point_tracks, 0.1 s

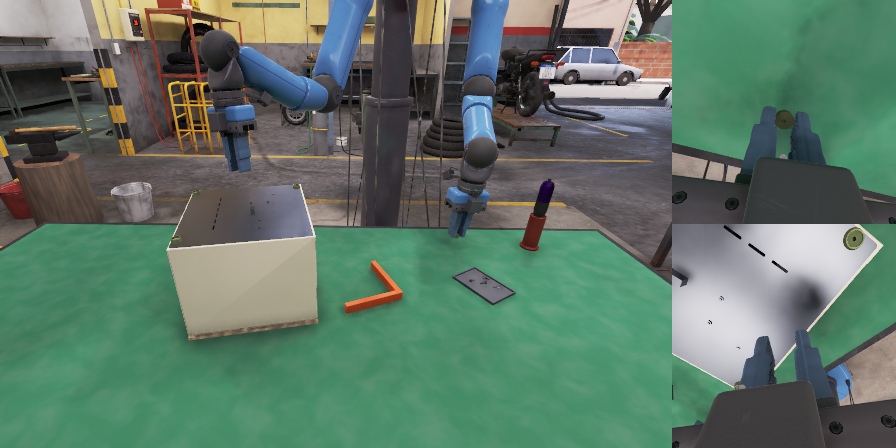R -210 -128 747, 6 93 37, -82 -16 55, 22. L 332 20 940, -9 87 49, -97 3 -22, 17. Base. Camera 492, 1 -89 -46
0: (228.9, 106.5, 0.704)
1: (245.0, 165.1, 0.736)
2: (232.4, 163.9, 0.759)
10: (468.1, 190.2, 0.881)
11: (450.0, 230.5, 0.936)
12: (462.0, 230.1, 0.944)
base: (0.000, 0.000, 0.000)

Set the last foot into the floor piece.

0: (251.0, 106.6, 0.718)
1: (268.5, 163.6, 0.744)
2: (254.5, 164.0, 0.766)
10: (469.2, 185.5, 0.880)
11: (446.0, 223.7, 0.938)
12: (456.5, 224.6, 0.947)
